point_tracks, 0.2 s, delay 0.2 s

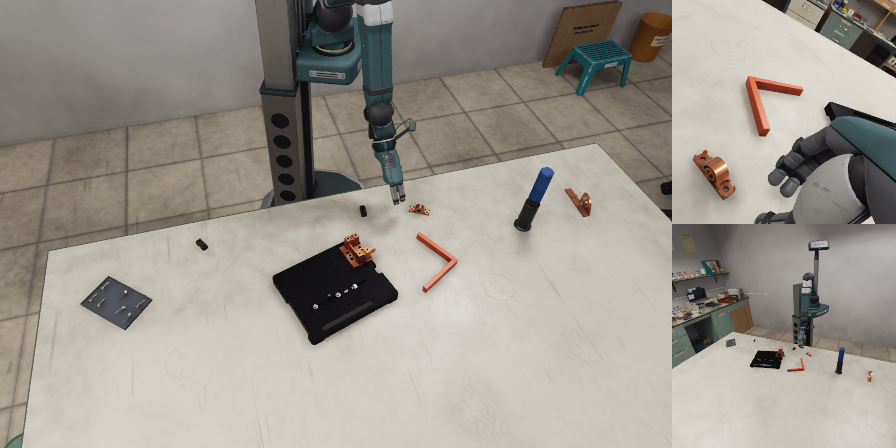R 175 -87 1362, 21 60 78, 4 79 -62, 25, tips 15 27 125, 24 67 125, 7 67 125. Base. Camera 1047, 0 -65 -76
0: (392.0, 163.0, 1.269)
1: (395.8, 186.4, 1.376)
2: (397.7, 198.4, 1.349)
3: (0.015, 0.027, 0.125)
4: (0.024, 0.067, 0.125)
5: (0.007, 0.067, 0.125)
base: (0.000, 0.000, 0.000)

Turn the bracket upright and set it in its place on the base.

0: (385.4, 161.5, 1.285)
1: (399.8, 186.9, 1.378)
2: (398.7, 198.2, 1.348)
